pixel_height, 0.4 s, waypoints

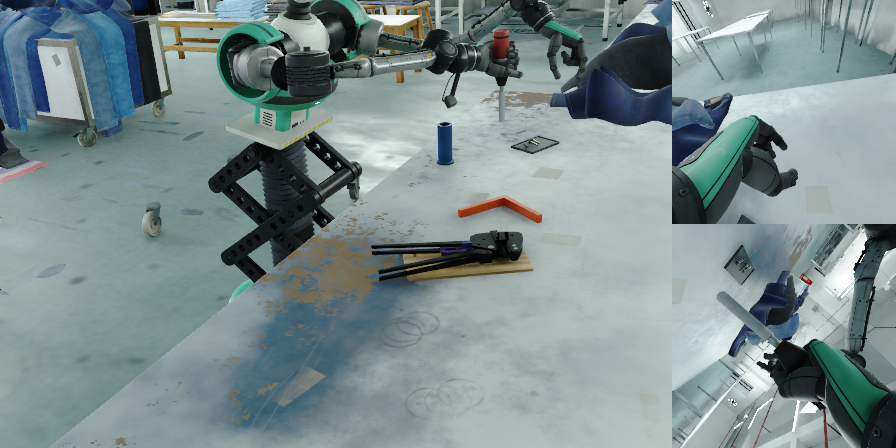R 421 437 1698, 97 9 -24, 22 17 96, 0, tips 36 65 102, 20 34 74, 5 33 74, -9 29 71, -21 27 70. L 530 476 1742, -9 90 -43, -97 1 23, 19, tips 15 -23 124, 15 -71 126, 6 -43 74, -10 -40 66, -22 -39 60. Base. Camera 720, -4 43 90, 100 9 0

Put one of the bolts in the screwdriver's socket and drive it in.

R526064285500500500500t497509494i500510477m498508476r499510476l498513476 L566072246500500500500t500500500i500501499m500500500r500500499l500500500
